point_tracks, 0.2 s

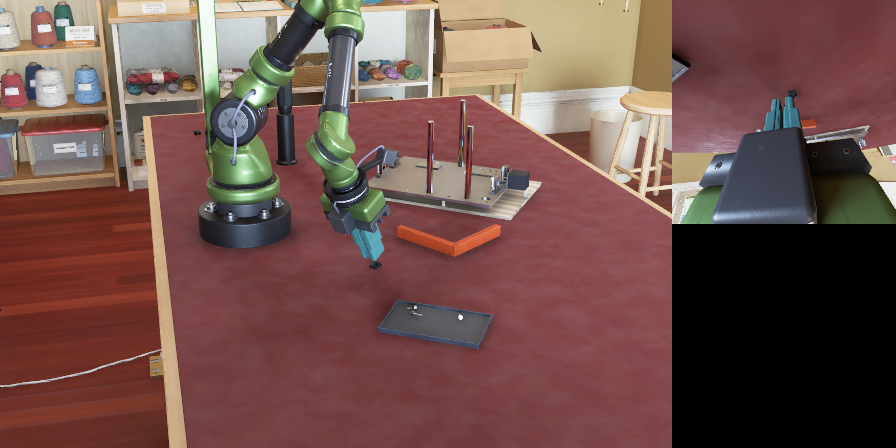R 58 40 1441, 30 71 64, -76 -22 61, 6. Camera 617, -1 -93 -37
0: (349.2, 193.8, 1.364)
1: (377.1, 249.3, 1.433)
2: (364.5, 245.5, 1.448)

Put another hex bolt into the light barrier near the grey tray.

0: (346.3, 198.4, 1.369)
1: (371.3, 253.6, 1.441)
2: (358.5, 250.1, 1.455)
